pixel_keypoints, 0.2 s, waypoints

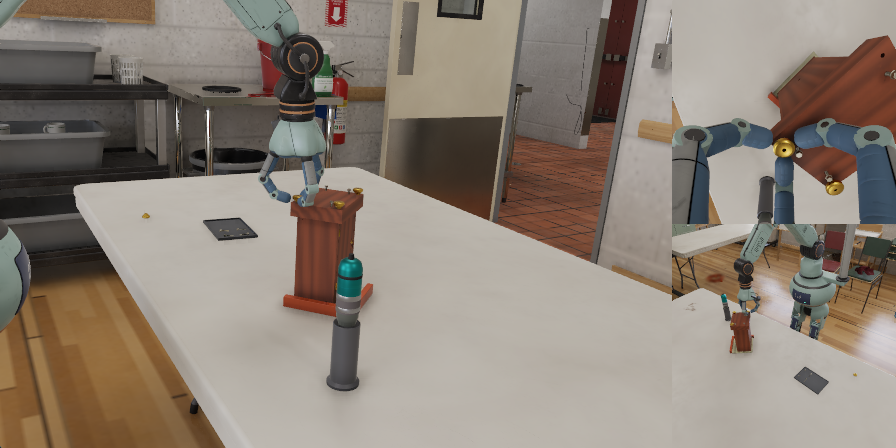R -66 -37 1129, -1 93 36, 100 4 -6, 23, tips 0 -20 132, 17 10 132, -16 10 132. Base. Camera 494, 6 -95 -29

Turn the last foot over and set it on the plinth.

R461358498448458497476459498t500500500i500500500m499500500 B500499500
